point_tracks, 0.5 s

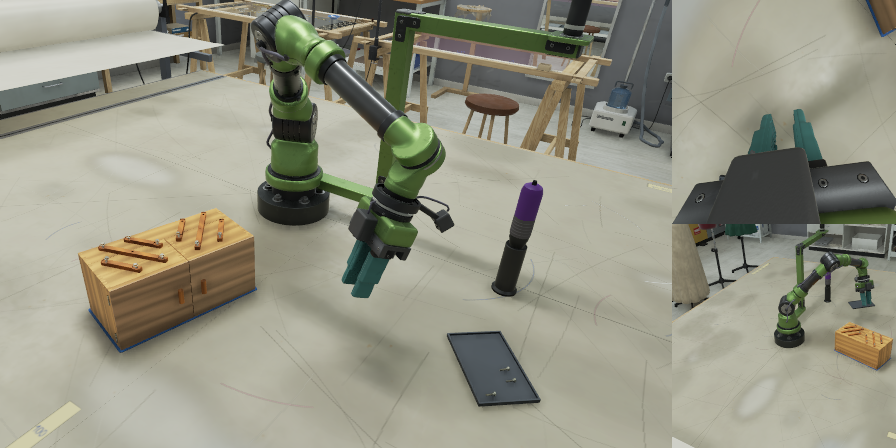R 32 89 763, -36 86 36, -40 -49 77, 24. Camera 1348, 6 -86 -51
0: (388.4, 212.6, 0.720)
1: (362.9, 290.6, 0.746)
2: (350.3, 273.6, 0.780)

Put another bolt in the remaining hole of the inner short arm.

0: (436.8, 231.4, 0.726)
1: (422.0, 313.2, 0.742)
2: (396.3, 298.1, 0.769)
